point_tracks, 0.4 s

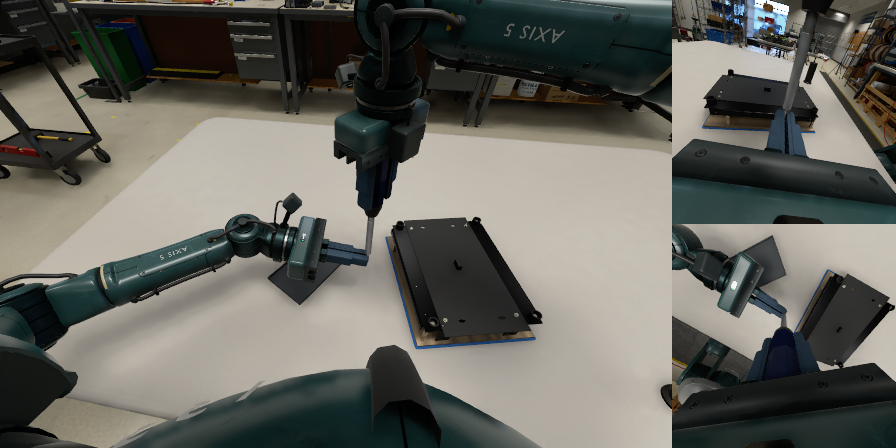R 55 -42 390, 1 71 70, 75 -47 46, 29. L 45 60 494, 98 19 3, -12 71 -70, 2. Base. Head 10 45. Camera 1259, 0 -71 -71
0: (383.4, 108.3, 0.305)
1: (361.7, 201.0, 0.379)
2: (385.4, 186.5, 0.401)
10: (294.0, 244.1, 0.490)
11: (360.0, 261.4, 0.486)
12: (360.6, 251.8, 0.501)
base: (0.000, 0.000, 0.000)
head: (0.174, 0.787)

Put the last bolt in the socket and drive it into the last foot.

0: (384.6, 108.0, 0.305)
1: (367.2, 194.5, 0.388)
2: (380.6, 192.0, 0.392)
10: (294.2, 244.1, 0.490)
11: (360.3, 261.0, 0.486)
12: (360.9, 252.1, 0.500)
head: (0.173, 0.788)
